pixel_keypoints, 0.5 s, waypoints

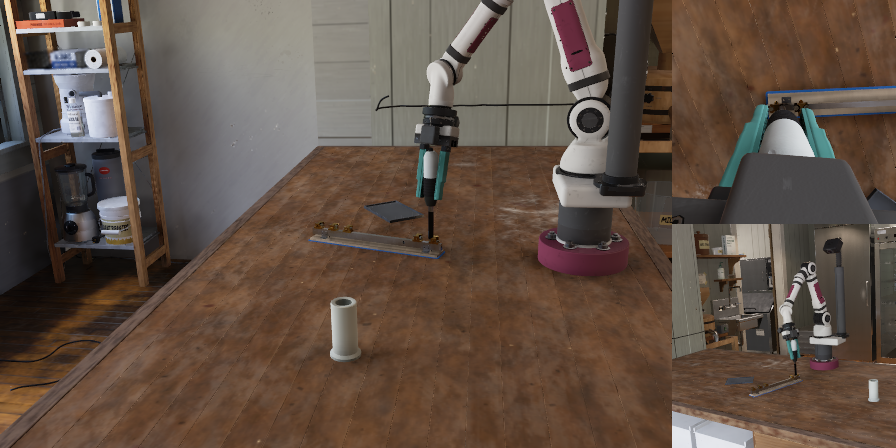R 192 -64 1404, -11 99 10, -81 -15 57, 30. Camera 516, -4 -95 -31

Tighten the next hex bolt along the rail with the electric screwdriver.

R599359499597448505588446493
